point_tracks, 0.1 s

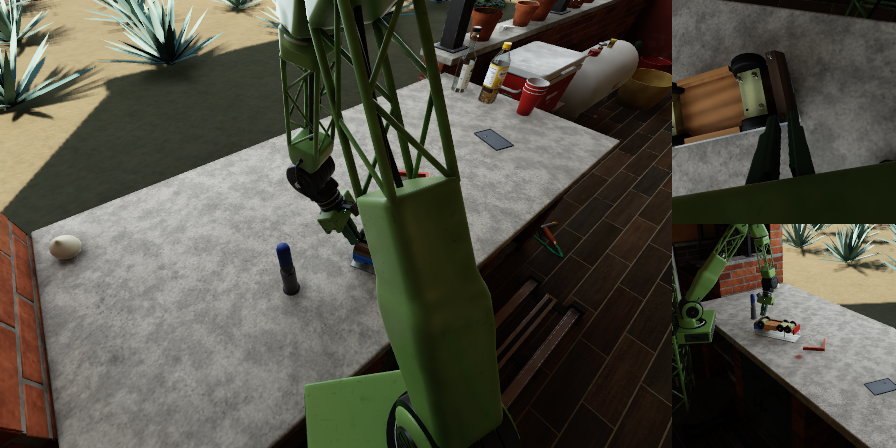R 59 49 819, 48 72 50, -40 69 -60, 11. Base. Head -8 48. Camera 740, 0 -67 -74
0: (335.2, 208.6, 0.759)
1: (358.2, 236.8, 0.828)
2: (354.3, 245.0, 0.810)
base: (0.000, 0.000, 0.000)
head: (-0.138, 0.838)

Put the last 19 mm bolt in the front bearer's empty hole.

0: (335.2, 207.8, 0.756)
1: (358.9, 234.9, 0.829)
2: (353.7, 245.7, 0.804)
head: (-0.136, 0.838)
